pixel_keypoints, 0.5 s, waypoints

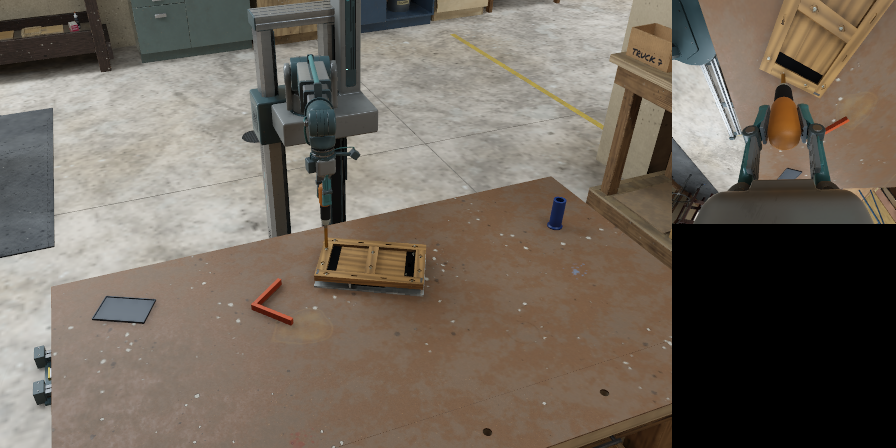R -34 -78 1851, 1 83 55, 34 52 -78, 34. Base. Camera 1209, -2 -83 -56

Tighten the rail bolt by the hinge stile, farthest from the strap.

R486406503486459496488465510 B500500500
